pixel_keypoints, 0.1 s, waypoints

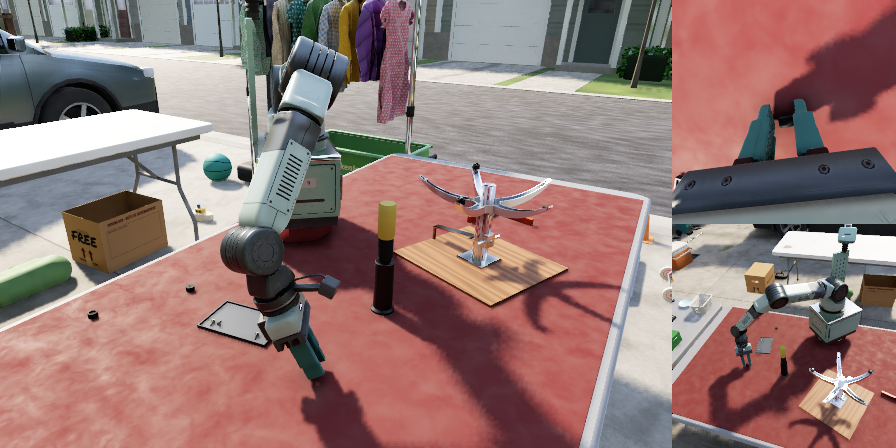R -36 228 792, 40 85 36, -2 39 -92, 25. Camera 548, 1 -92 -40

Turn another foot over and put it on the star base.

R424636512476693500475719500
